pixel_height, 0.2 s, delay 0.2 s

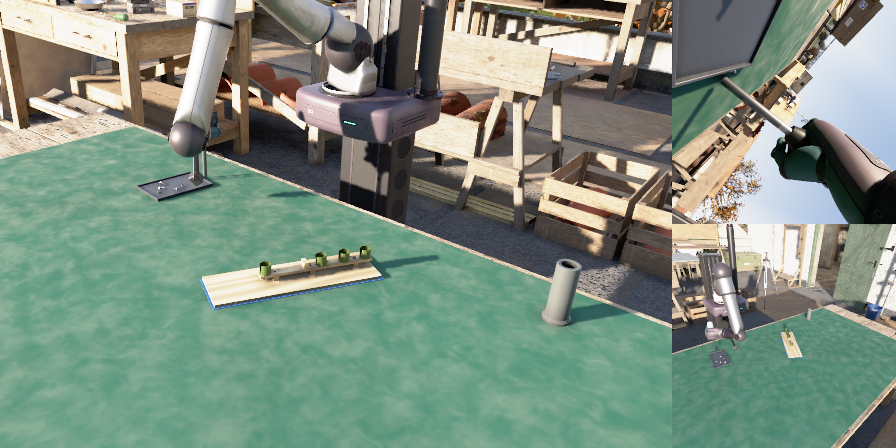R -247 475 1484, 61 4 79, -79 8 61, 0, tips 35 66 101, 20 38 68, 5 37 68, -8 32 64, -21 30 62. Base. Camera 604, 2 44 90, 100 -5 0

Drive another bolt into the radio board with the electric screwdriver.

R223119132500500501500t498503498i501507486m500508487r499510490l501509488 B500500500
